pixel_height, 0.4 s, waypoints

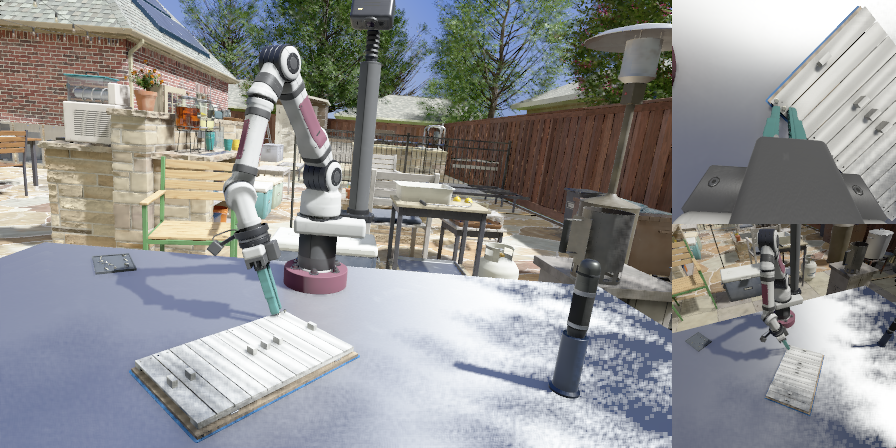R -100 358 811, 33 94 -3, -5 -2 -100, 11. Camera 396, 2 21 98, 100 -7 0

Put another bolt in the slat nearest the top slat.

R261289063502507502506
